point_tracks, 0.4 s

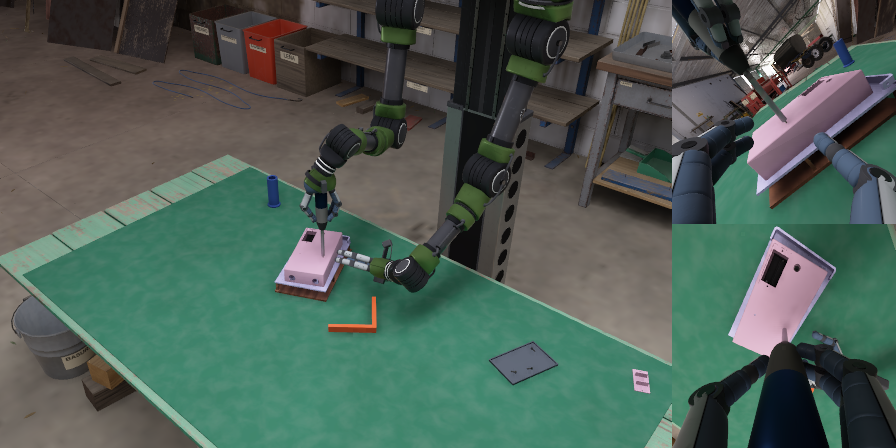R -42 -23 1860, 2 84 55, 95 -18 25, 26, tips 0 -22 145, 12 21 146, -12 21 146. L 29 103 1906, -89 -22 40, 36 20 91, 65, tips 0 41 145, 12 -41 147, -12 -40 146. Base. Camera 1231, -1 -84 -55
0: (318.9, 178.5, 1.795)
1: (312.6, 216.5, 1.855)
2: (327.9, 213.6, 1.866)
3: (0.000, -0.022, 0.145)
4: (0.012, 0.021, 0.146)
5: (-0.012, 0.021, 0.146)
10: (382.5, 267.9, 1.858)
11: (350.0, 260.1, 1.945)
12: (339.9, 255.7, 1.868)
13: (0.000, 0.041, 0.145)
14: (0.012, -0.041, 0.147)
15: (-0.012, -0.040, 0.146)
base: (0.000, 0.000, 0.000)

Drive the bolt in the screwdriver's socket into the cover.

0: (318.9, 177.3, 1.792)
1: (315.1, 214.9, 1.855)
2: (325.4, 212.9, 1.862)
3: (0.000, -0.003, 0.138)
4: (0.012, 0.005, 0.140)
5: (-0.012, 0.004, 0.139)
10: (382.6, 267.9, 1.858)
11: (350.1, 260.0, 1.945)
12: (339.9, 255.7, 1.868)
13: (0.000, 0.042, 0.145)
14: (0.012, -0.040, 0.146)
